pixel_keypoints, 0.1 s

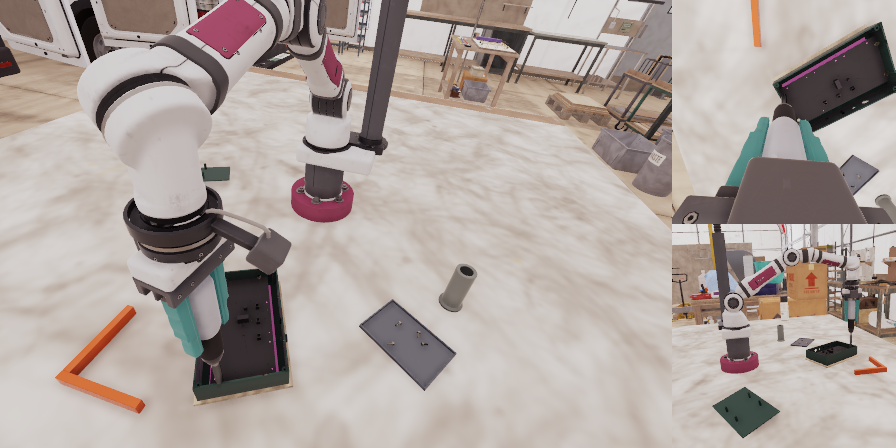R -145 118 348, -11 77 62, 36 -55 75, 34. Camera 1258, 10 -78 -62

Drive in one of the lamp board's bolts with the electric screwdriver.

R351542502365666539377645466
